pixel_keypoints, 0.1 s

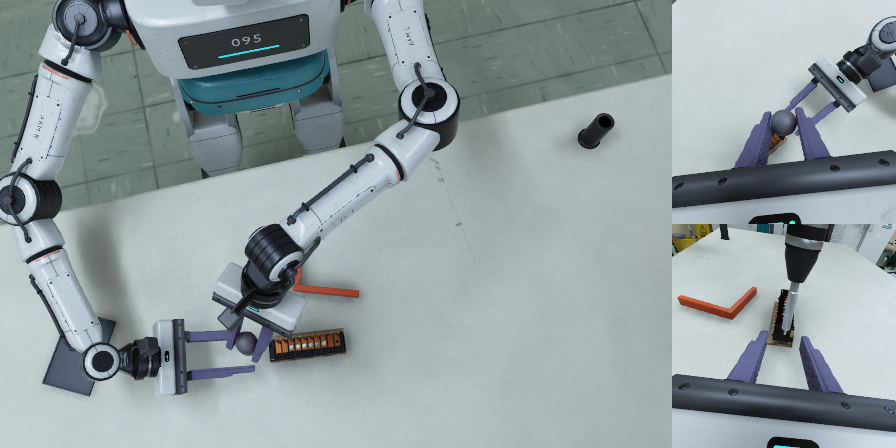R -169 240 1202, 89 3 46, 11 95 -28, 50. L -148 200 1048, -25 63 74, -90 -44 7, 35. Base. Camera 1278, 1 -28 -96

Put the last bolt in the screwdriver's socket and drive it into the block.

R349695499411661499414717499 L429620494403669494428689495 B500500500
